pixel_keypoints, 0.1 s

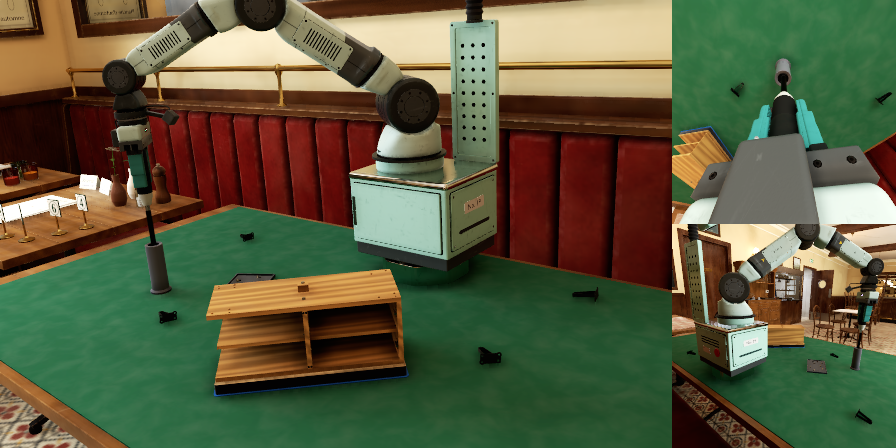R -423 -97 1468, 8 95 29, -5 -29 96, 33. Camera 573, -8 -95 -30

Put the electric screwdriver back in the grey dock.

R302379508309461519312458497
